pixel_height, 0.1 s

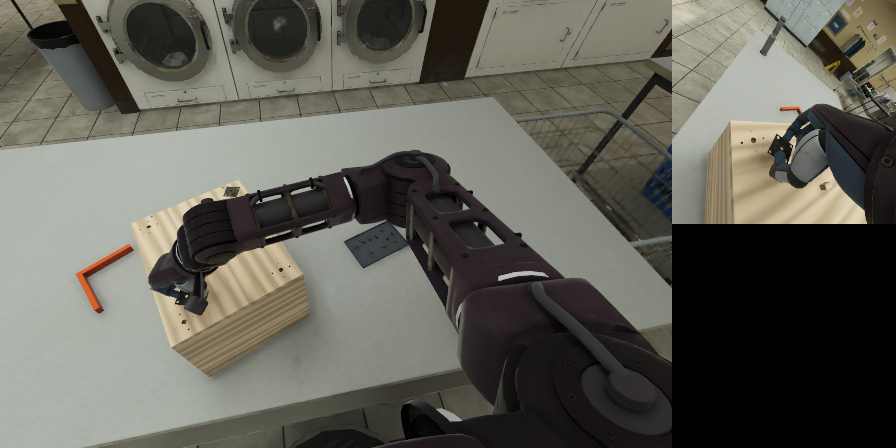R -246 486 233, 0 100 -1, -99 0 14, 8, tips 14 25 91, 15 54 92, 5 38 53, -8 36 47, -18 35 43. Base. Head -26 51. Camera 710, 0 78 62, 100 0 0

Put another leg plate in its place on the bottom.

R181304213501492500492t501511495i502490495m500500500r500499500l500499501 E501500
